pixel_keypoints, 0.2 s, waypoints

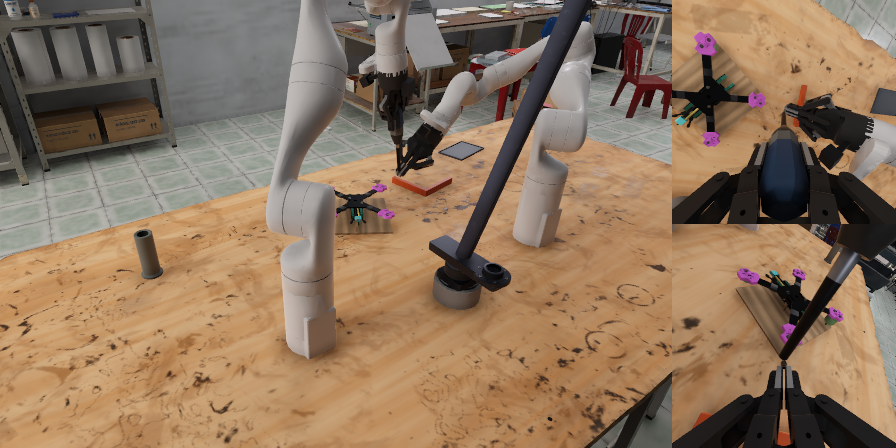R 195 -161 1411, -62 78 -10, -77 -58 26, 2. L 158 -275 1280, 14 75 65, 57 -60 56, 34. Camera 1433, 0 -86 -52

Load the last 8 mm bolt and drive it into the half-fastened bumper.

R591368495569416496564412494 L556279499562337497554349502
